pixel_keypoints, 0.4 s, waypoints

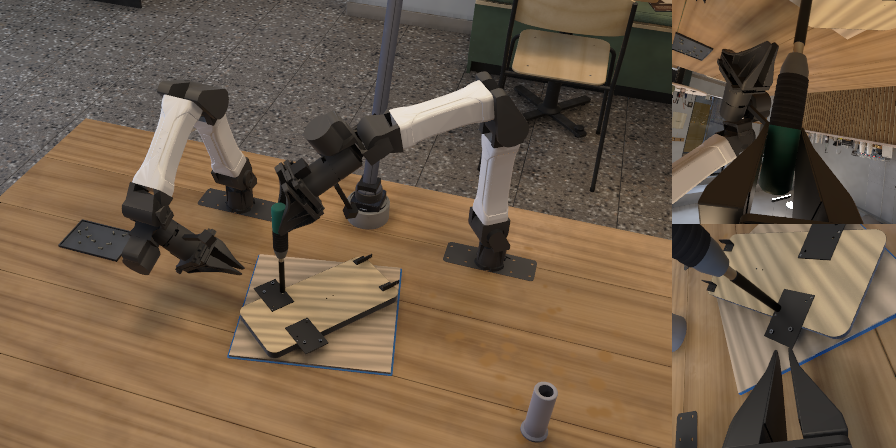R -197 90 1539, 74 54 41, -35 82 -46, 10. L -102 2 1458, -81 56 15, 29 62 -73, 30. Camera 1150, 1 -77 -64

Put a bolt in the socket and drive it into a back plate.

R353518500405556500398575500 L497448499448511502444492497
